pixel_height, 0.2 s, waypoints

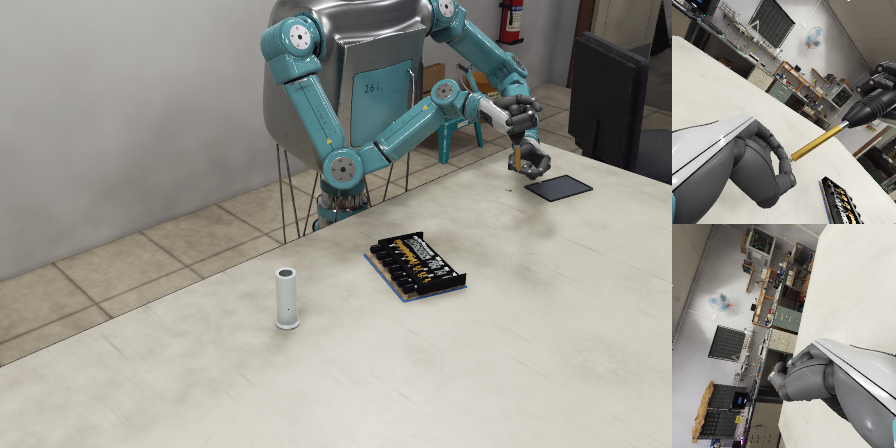R 432 507 1424, 95 -28 -13, -1 41 -91, 0, tips 35 63 103, 19 34 72, 6 34 71. L 415 695 1512, -68 19 -71, -73 -8 68, 0, tips 18 -41 105, 19 -53 107, 6 -45 63. Base. Camera 823, 0 48 88, 100 0 0

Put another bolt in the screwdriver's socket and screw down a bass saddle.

R545107317500500500500t499503499i502510484m500511486 L516172129495501501500t501493496i501506496m500500500
